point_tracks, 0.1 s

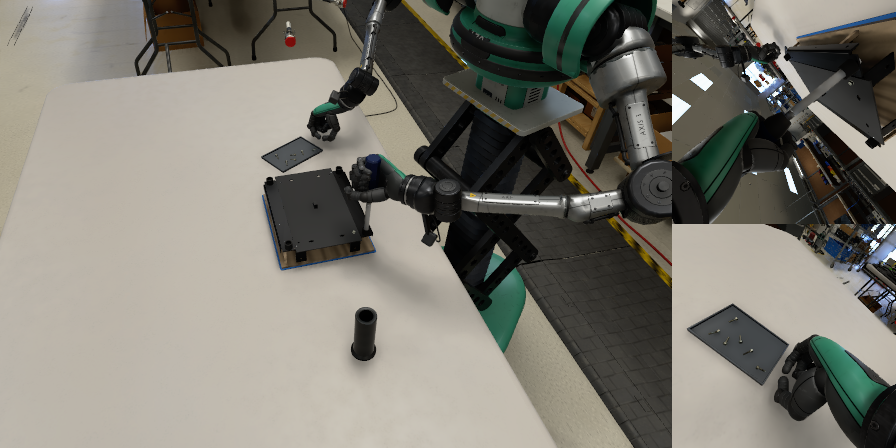R -40 -240 1431, -10 84 53, -81 -38 45, 0, tips 18 37 107, 19 57 108, 6 43 74, -10 40 66, -21 39 60. L 8 -76 1006, -100 8 2, 3 59 -81, 0, tips 35 -64 103, 20 -38 67, 6 -37 67, -9 -33 63, -22 -31 60. Base. Camera 819, 1 -73 -68
0: (324.6, 99.3, 1.367)
1: (323.8, 140.9, 1.426)
2: (318.2, 138.8, 1.435)
3: (0.018, 0.037, 0.107)
4: (0.019, 0.057, 0.108)
5: (0.006, 0.043, 0.074)
6: (-0.010, 0.040, 0.066)
7: (-0.021, 0.039, 0.060)
10: (398.3, 180.7, 1.004)
11: (339.3, 188.2, 0.998)
12: (338.9, 183.0, 1.014)
13: (0.035, -0.064, 0.103)
14: (0.020, -0.038, 0.067)
15: (0.006, -0.037, 0.067)
16: (-0.009, -0.033, 0.063)
17: (-0.022, -0.031, 0.060)
base: (0.000, 0.000, 0.000)

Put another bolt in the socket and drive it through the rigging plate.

0: (324.5, 99.5, 1.367)
1: (323.7, 141.1, 1.426)
2: (318.1, 139.0, 1.435)
3: (0.017, 0.037, 0.107)
4: (0.018, 0.057, 0.108)
10: (398.9, 181.7, 1.006)
11: (340.1, 188.9, 0.999)
12: (339.6, 183.7, 1.015)
13: (0.035, -0.065, 0.102)
14: (0.020, -0.045, 0.058)
15: (0.006, -0.046, 0.058)
16: (-0.010, -0.043, 0.053)
17: (-0.023, -0.041, 0.048)
